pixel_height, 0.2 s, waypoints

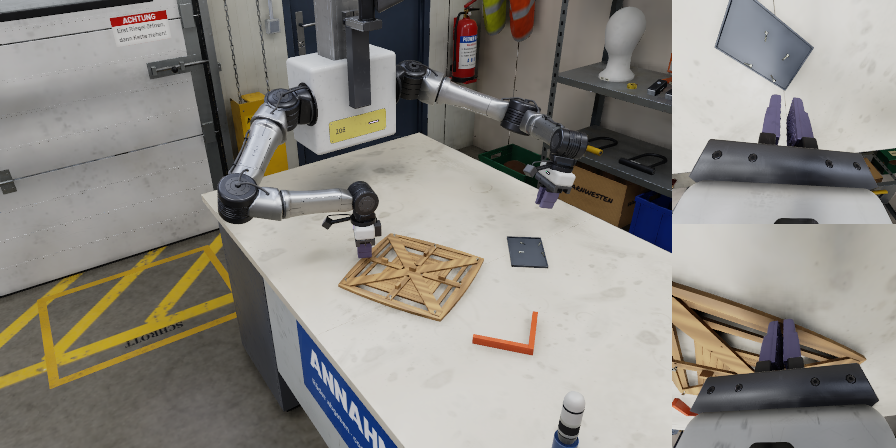R 27 866 1308, 0 100 1, -6 -1 100, 5. L 534 765 1359, -25 97 -6, -22 0 98, 12. Base. Camera 896, -3 51 86, 100 6 0

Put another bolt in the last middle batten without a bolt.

R364252028500500500514 L544201131 B500500500
